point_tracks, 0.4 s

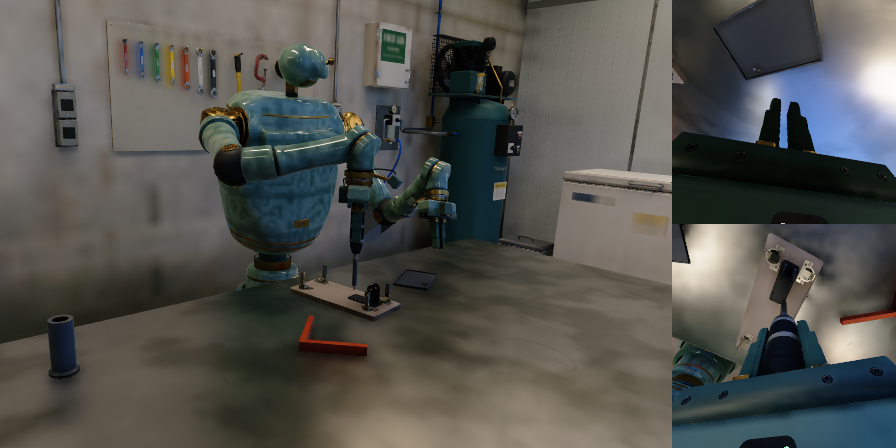R 48 26 1175, -4 98 21, -5 21 -98, 33. L 291 57 1415, 1 99 -16, 82 8 57, 10. Base. Camera 447, 4 -98 -21
0: (357.9, 183.4, 1.150)
1: (355.5, 231.5, 1.201)
2: (355.2, 236.7, 1.149)
10: (435.8, 201.8, 1.434)
11: (441.2, 243.6, 1.424)
12: (433.9, 243.0, 1.407)
base: (0.000, 0.000, 0.000)

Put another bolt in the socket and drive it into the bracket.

0: (358.1, 182.9, 1.150)
1: (355.5, 232.6, 1.185)
2: (355.4, 234.6, 1.165)
10: (439.9, 205.3, 1.403)
11: (439.6, 247.5, 1.422)
12: (438.9, 248.3, 1.393)
